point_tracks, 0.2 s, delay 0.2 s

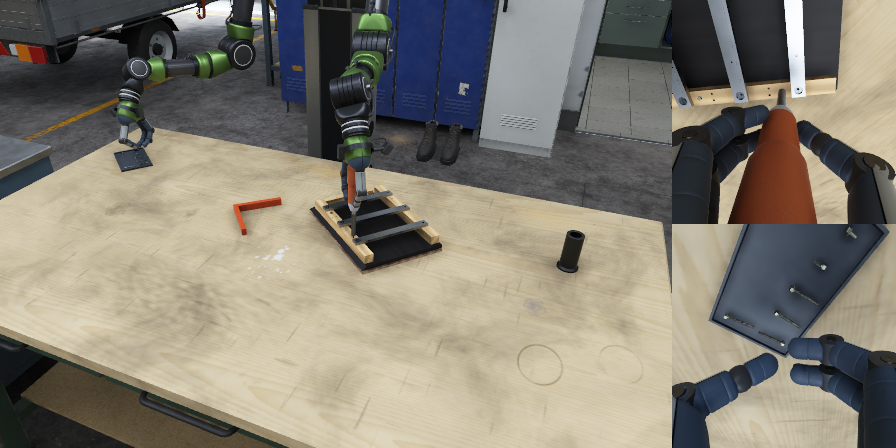R -618 -239 1730, 12 89 45, 42 -45 78, 8, tips 0 -13 129, 12 12 131, -12 12 131. L 42 -59 1249, -3 85 52, 25 51 -82, 19, tips 0 17 144, 12 -20 146, -12 -19 146. Base. Camera 764, 0 -85 -53
0: (128.3, 110.0, 1.677)
1: (136.2, 148.7, 1.719)
2: (142.3, 145.7, 1.741)
3: (0.000, -0.013, 0.129)
4: (0.012, 0.012, 0.131)
5: (-0.012, 0.012, 0.131)
10: (355.7, 148.3, 1.186)
11: (355.7, 201.0, 1.233)
12: (351.0, 193.0, 1.265)
13: (0.000, 0.017, 0.144)
14: (0.012, -0.020, 0.146)
15: (-0.012, -0.019, 0.146)
base: (0.000, 0.000, 0.000)

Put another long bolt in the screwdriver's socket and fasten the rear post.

0: (128.2, 110.2, 1.676)
1: (136.1, 148.9, 1.718)
2: (142.3, 145.9, 1.740)
4: (0.012, 0.011, 0.131)
5: (-0.012, 0.012, 0.130)
10: (355.6, 154.8, 1.195)
11: (354.5, 205.2, 1.248)
12: (351.6, 200.1, 1.268)
13: (0.000, -0.004, 0.135)
14: (0.012, -0.003, 0.140)
15: (-0.012, -0.001, 0.139)
